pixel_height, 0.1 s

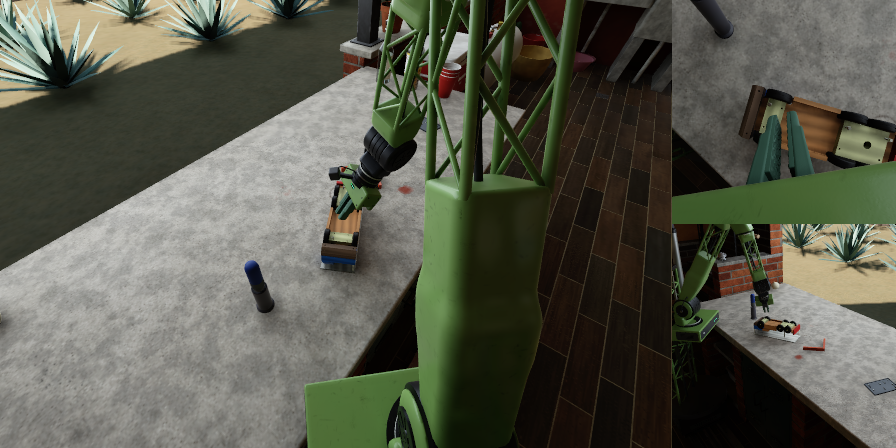R 9 585 553, -45 89 -5, -35 -12 93, 10. Base. Head -8 48. Camera 739, 0 74 67, 100 0 0

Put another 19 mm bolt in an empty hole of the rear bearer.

R347199177517503496500 B500500500 E501500
